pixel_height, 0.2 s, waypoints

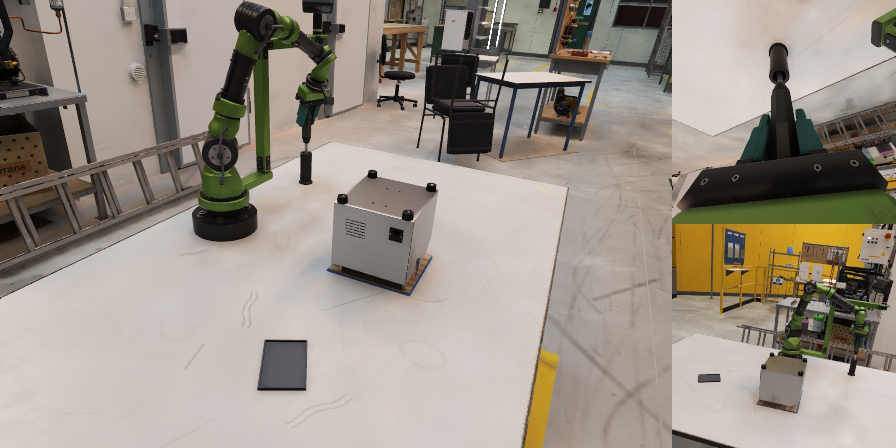R -82 349 1443, -25 92 31, -75 2 -67, 33. Camera 563, 2 45 90, 100 -5 0

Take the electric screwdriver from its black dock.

R305112238503500501467
